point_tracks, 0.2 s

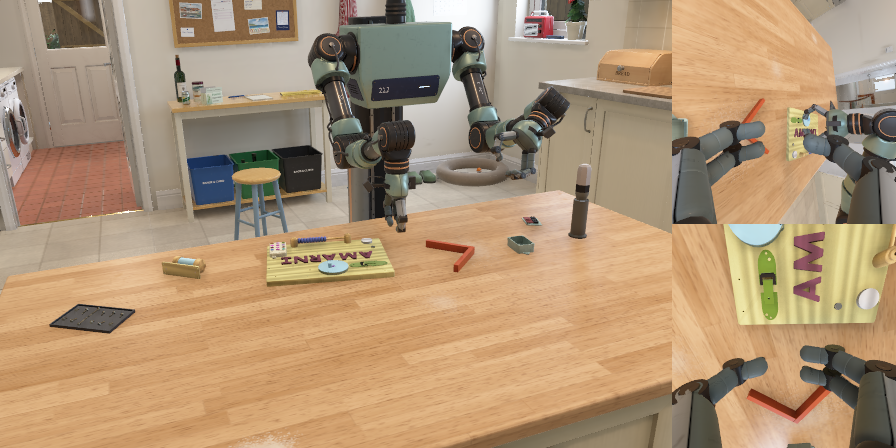R 152 12 1487, 4 94 34, -13 -33 93, 31, tips 0 -25 130, 12 23 131, -12 23 130. L 420 -140 1490, -61 74 -29, -68 -68 -29, 37, tips 0 28 130, 12 -26 131, -12 -26 131. Base. Camera 617, -4 -94 -34
0: (395.8, 181.4, 1.446)
1: (398.4, 231.2, 1.463)
2: (393.7, 224.4, 1.511)
3: (0.000, -0.025, 0.130)
4: (0.012, 0.023, 0.131)
5: (-0.012, 0.023, 0.130)
10: (527.7, 133.8, 1.525)
11: (496.1, 159.0, 1.482)
12: (509.6, 174.9, 1.499)
13: (0.000, 0.028, 0.130)
14: (0.012, -0.026, 0.131)
15: (-0.012, -0.026, 0.131)
base: (0.000, 0.000, 0.000)

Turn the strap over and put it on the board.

0: (396.1, 181.2, 1.447)
1: (398.7, 231.1, 1.463)
2: (394.0, 224.3, 1.511)
3: (0.000, -0.025, 0.129)
4: (0.012, 0.023, 0.130)
10: (528.1, 133.8, 1.525)
11: (496.4, 158.9, 1.482)
12: (509.9, 174.9, 1.499)
15: (-0.012, -0.027, 0.131)
base: (0.000, -0.027, 0.000)
